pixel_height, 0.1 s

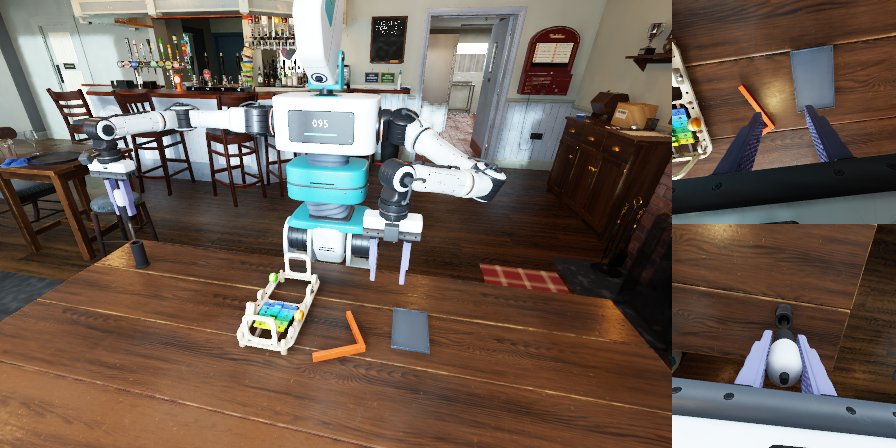R -683 432 954, 0 100 0, -98 0 21, 34. L 130 466 649, 0 100 0, 98 0 -20, 60. Base. Camera 644, 0 45 89, 100 -1 0

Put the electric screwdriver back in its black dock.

R127216190500500500490 L386275178
